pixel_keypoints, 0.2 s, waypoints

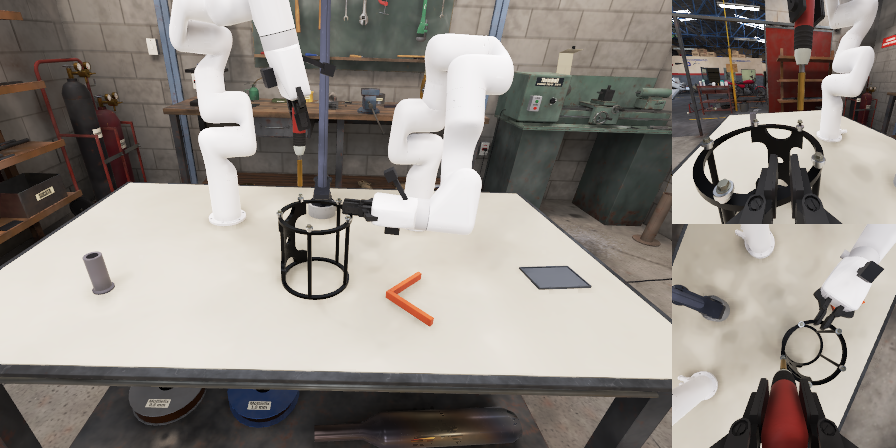R -84 -248 803, 20 83 53, 38 43 -82, 31. L 42 -41 844, -98 -11 15, 18 -45 88, 12. Camera 559, 3 -88 -46

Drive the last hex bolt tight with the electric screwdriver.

R448261500462341486464344517 L565483505517473504515480505
